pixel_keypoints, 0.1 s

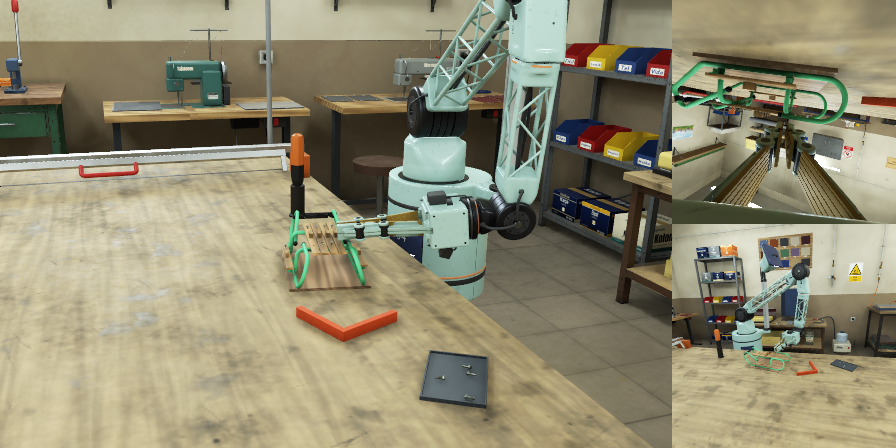R 25 12 1434, -99 10 2, 1 32 -95, 6. Base. Camera 547, 1 -95 -30

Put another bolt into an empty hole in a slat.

R568500500511505498511510502
